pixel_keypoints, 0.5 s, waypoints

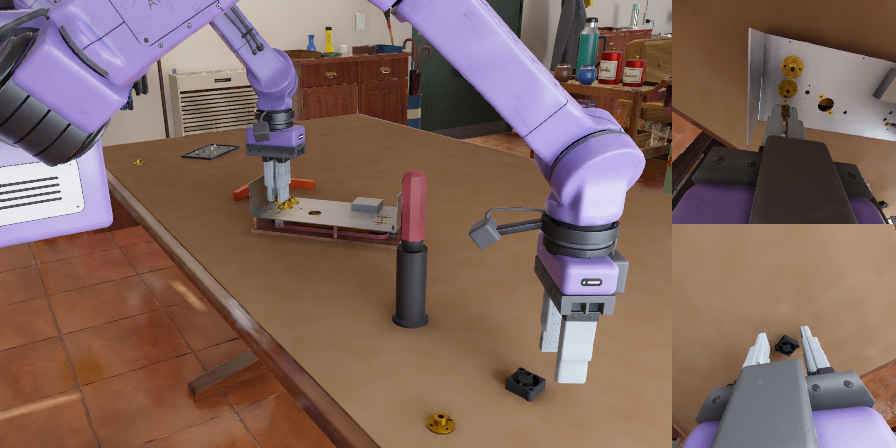R 236 136 626, 2 94 35, -5 35 -93, 46. L -105 -55 1092, 1 94 35, 94 11 -32, 10. Base. Camera 1155, -2 -94 -35

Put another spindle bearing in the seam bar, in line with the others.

R737535500 L439364502447461504437460501
